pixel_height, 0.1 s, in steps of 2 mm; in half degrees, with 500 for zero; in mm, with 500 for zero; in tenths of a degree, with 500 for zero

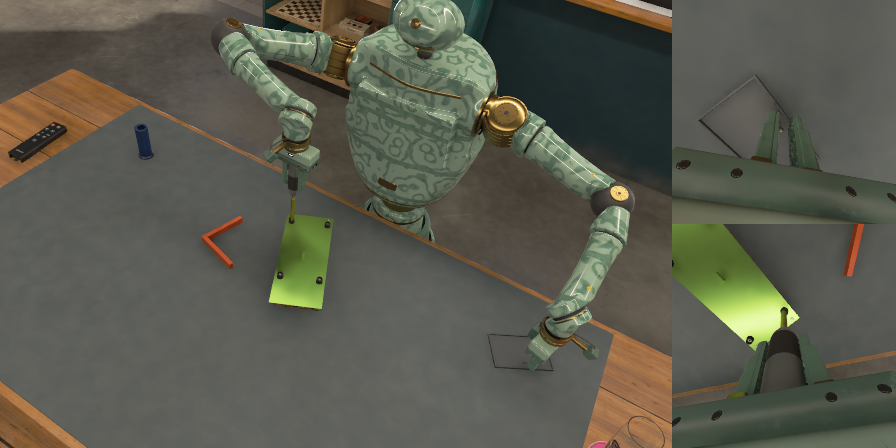R -18 950 1067, 0 100 2, -85 -1 52, 33. L 590 1138 686, 0 100 -1, -75 0 -66, 13. Base. Camera 1930, 7 71 70, 100 -9 0

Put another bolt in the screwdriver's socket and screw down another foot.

R294181489499500498490 L534362396 B500500500
